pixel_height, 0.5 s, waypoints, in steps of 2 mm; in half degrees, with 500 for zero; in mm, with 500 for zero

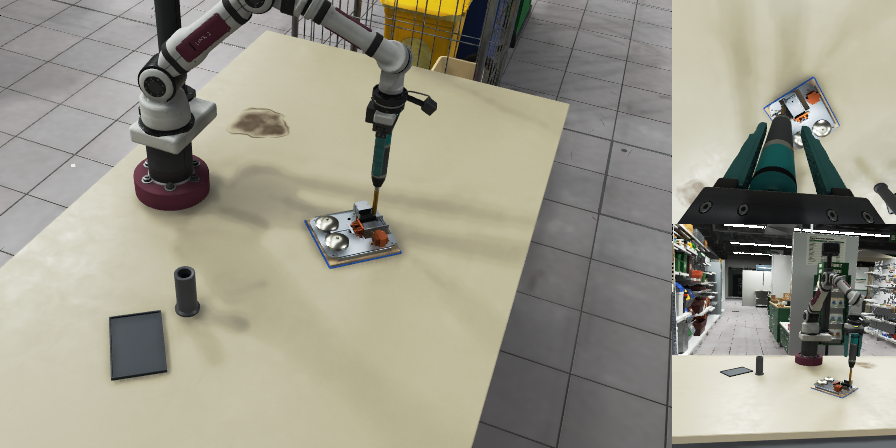R 156 888 1271, 0 100 1, -29 1 -96, 50. Camera 1820, 4 64 77, 100 -7 0

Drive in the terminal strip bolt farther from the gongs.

R380161467499507500500
